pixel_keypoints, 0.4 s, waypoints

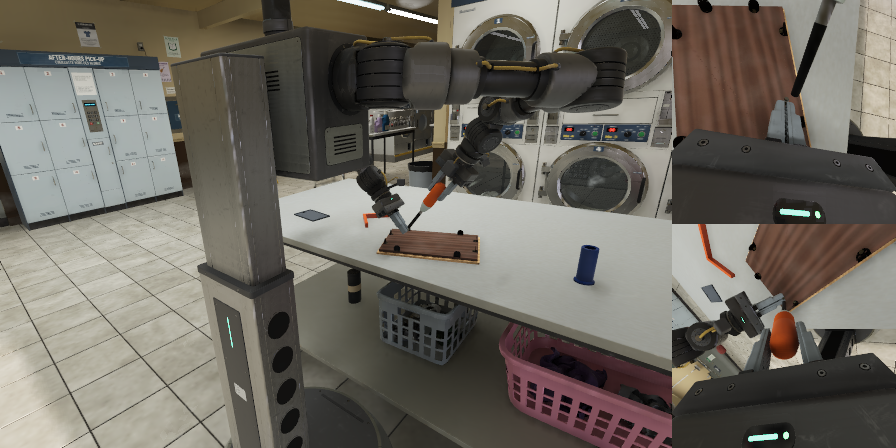R 303 -96 1069, -40 66 63, 51 73 -44, 34. L 228 17 1193, 53 83 -17, -66 27 -70, 2. Base. Camera 492, -5 -94 -32

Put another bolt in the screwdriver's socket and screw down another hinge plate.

R624407506595445503604460508 L547462500566507503567506497 B500500500
